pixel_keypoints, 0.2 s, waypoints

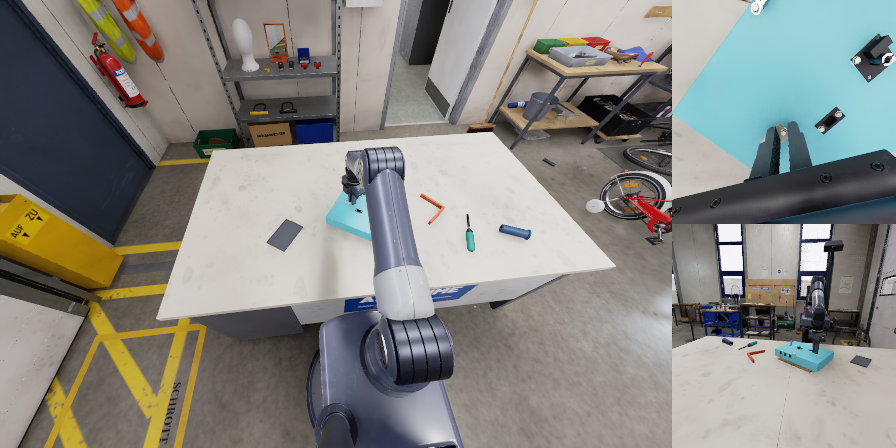R 74 -105 1015, 0 59 80, 57 66 -49, 13. Base. Head -6 54. Camera 842, 0 -59 -81

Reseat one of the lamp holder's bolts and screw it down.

R517435500512462497518466503
